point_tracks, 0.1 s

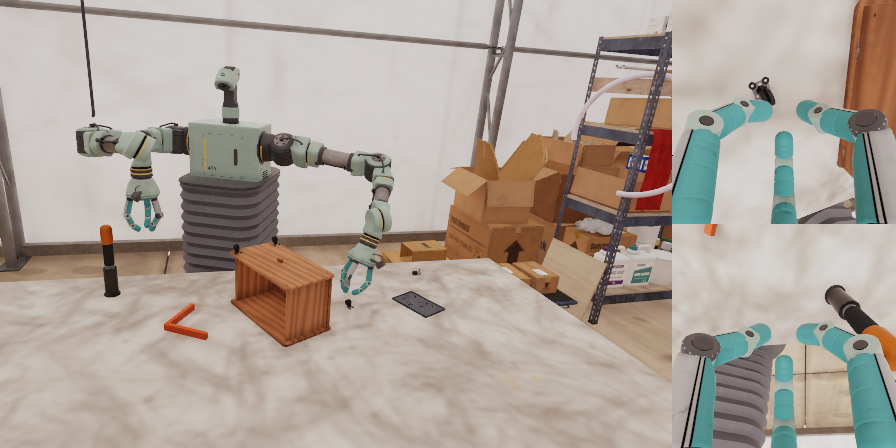R -571 5 1364, -6 94 32, -94 -16 29, 27, tips 0 -22 146, 18 11 146, -19 11 146. L 40 206 1447, -40 92 2, -36 -14 -92, 26, tips 0 21 145, 18 -10 145, -19 -11 145. Base. Camera 705, 6 -95 -31
0: (141.7, 185.9, 1.325)
1: (151.0, 226.1, 1.357)
2: (138.1, 223.5, 1.371)
3: (0.000, -0.022, 0.146)
4: (0.018, 0.011, 0.146)
5: (-0.019, 0.011, 0.146)
10: (362.7, 253.1, 1.444)
11: (345.3, 287.7, 1.425)
12: (350.1, 287.7, 1.468)
13: (0.000, 0.021, 0.145)
14: (0.018, -0.010, 0.145)
15: (-0.019, -0.011, 0.145)
base: (0.000, 0.000, 0.000)

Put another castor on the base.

0: (141.7, 185.9, 1.325)
1: (151.1, 226.1, 1.357)
2: (138.1, 223.5, 1.371)
3: (0.000, -0.021, 0.146)
10: (353.4, 253.5, 1.415)
11: (345.9, 291.4, 1.423)
12: (349.2, 287.0, 1.464)
13: (0.000, 0.020, 0.145)
14: (0.016, -0.009, 0.145)
15: (-0.017, -0.010, 0.145)
